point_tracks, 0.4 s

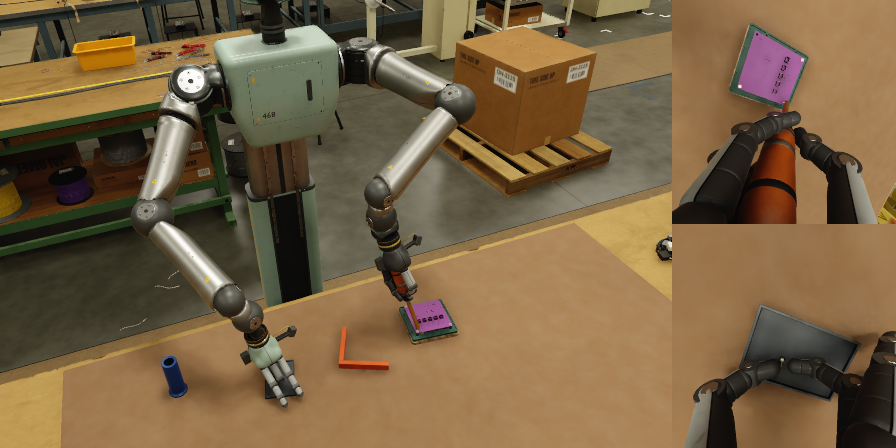R -159 398 1477, 22 76 61, 51 44 -74, 6, tips 0 -13 129, 23 102 130, 0 11 130, -23 102 129. L 184 180 1490, 31 85 42, 48 24 -84, 22, tips 0 18 145, 23 8 142, 0 -22 147, -23 7 142. Base. Camera 1190, -5 -81 -59
0: (260.9, 345.3, 1.404)
1: (272.7, 370.8, 1.487)
2: (277.0, 377.2, 1.468)
3: (0.000, -0.013, 0.129)
4: (0.023, 0.102, 0.130)
5: (0.000, 0.011, 0.130)
6: (-0.023, 0.102, 0.129)
10: (392.2, 253.3, 1.439)
11: (408.8, 293.6, 1.472)
12: (399.6, 288.1, 1.507)
13: (0.000, 0.018, 0.145)
14: (0.023, 0.008, 0.142)
15: (0.000, -0.022, 0.147)
16: (-0.023, 0.007, 0.142)
base: (0.000, 0.000, 0.000)

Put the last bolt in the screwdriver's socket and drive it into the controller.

0: (261.1, 346.1, 1.406)
1: (273.4, 372.3, 1.486)
2: (276.7, 377.1, 1.472)
3: (0.000, -0.008, 0.129)
4: (0.023, 0.103, 0.129)
5: (0.000, 0.004, 0.131)
6: (-0.023, 0.103, 0.129)
10: (392.3, 253.2, 1.439)
11: (407.1, 292.5, 1.478)
12: (401.2, 289.0, 1.501)
13: (0.000, -0.002, 0.136)
15: (0.000, 0.008, 0.134)
